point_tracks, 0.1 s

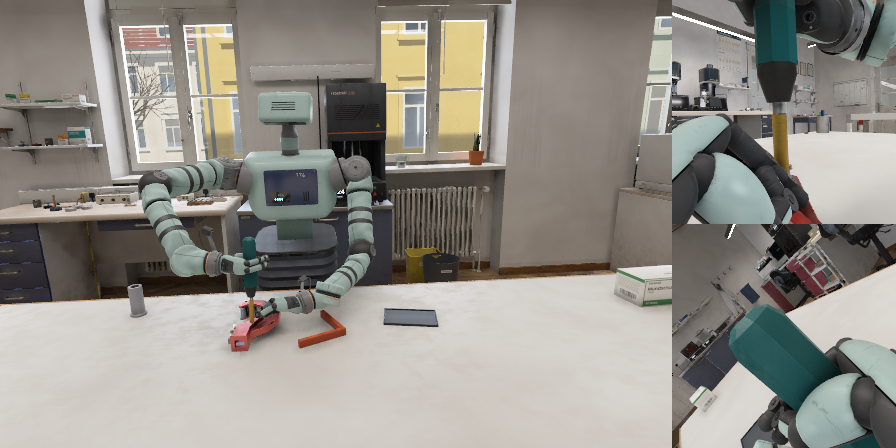R -178 92 1021, 83 -10 54, 55 29 -79, 0, tips 12 43 99, 17 32 101, 4 32 98. L -208 245 1050, -85 50 14, 33 30 90, 0, tips 17 -37 68, 16 -33 102, 5 -37 62. Base. Camera 515, -3 -97 -22
0: (220.0, 266.2, 0.956)
1: (264.5, 257.3, 1.029)
2: (267.7, 260.0, 1.013)
3: (0.012, 0.043, 0.099)
4: (0.017, 0.032, 0.101)
5: (0.004, 0.032, 0.098)
10: (294.5, 293.7, 1.033)
11: (258.5, 315.7, 1.059)
12: (254.7, 315.0, 1.041)
13: (0.017, -0.037, 0.068)
14: (0.016, -0.033, 0.102)
15: (0.005, -0.037, 0.062)
base: (0.000, 0.000, 0.000)

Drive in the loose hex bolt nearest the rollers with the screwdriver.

0: (220.1, 268.6, 0.957)
1: (264.5, 258.9, 1.030)
2: (267.7, 261.7, 1.014)
3: (0.015, 0.060, 0.091)
4: (0.015, 0.018, 0.092)
5: (0.004, 0.034, 0.099)
10: (294.3, 294.4, 1.032)
11: (258.4, 316.5, 1.058)
12: (254.6, 315.8, 1.040)
14: (0.015, -0.033, 0.102)
15: (0.005, -0.037, 0.063)
